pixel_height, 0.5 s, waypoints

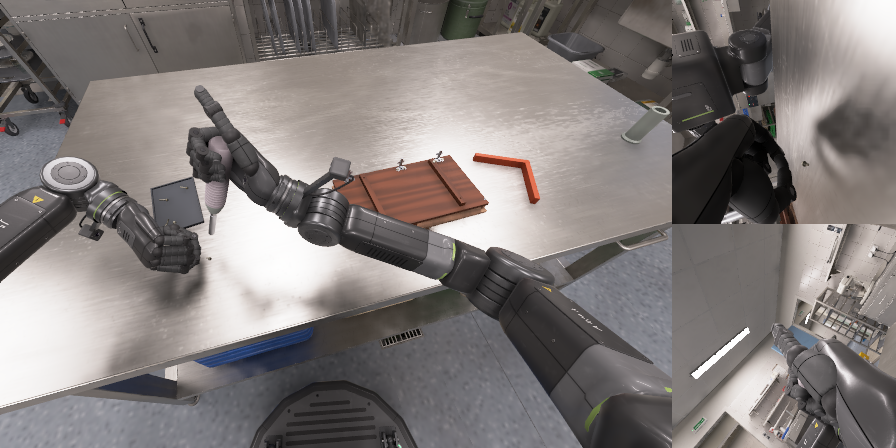R -198 221 262, -79 -42 -44, -36 -26 89, 0, tips 66 95 80, 22 35 68, 5 31 61, -11 28 58, -27 37 70. L -246 460 261, 78 57 26, -32 0 95, 0, tips 18 -40 106, 19 -50 107, 7 -44 67, -10 -42 59, -22 -41 54. Base. Camera 489, 1 82 58, 100 -1 0

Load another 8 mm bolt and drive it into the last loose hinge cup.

R198145256507503506500t498501500i500503495m500505495r499503495l500501497 L203250029500500500501t500497499i500502499m500500500r500500500l500500500 B500500500
